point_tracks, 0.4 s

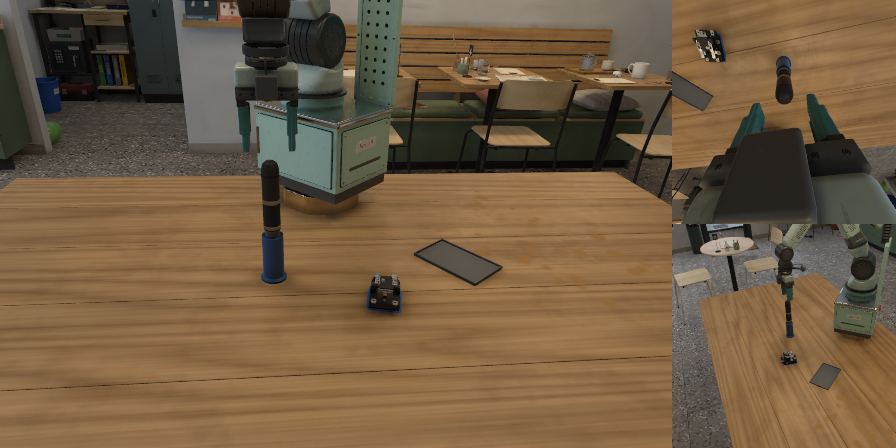R -109 -134 799, -3 89 46, -99 2 -10, 62. Camera 508, 3 -89 -45
0: (265.4, 65.2, 0.744)
1: (293.5, 141.0, 0.803)
2: (242.8, 141.3, 0.795)

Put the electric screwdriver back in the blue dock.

done
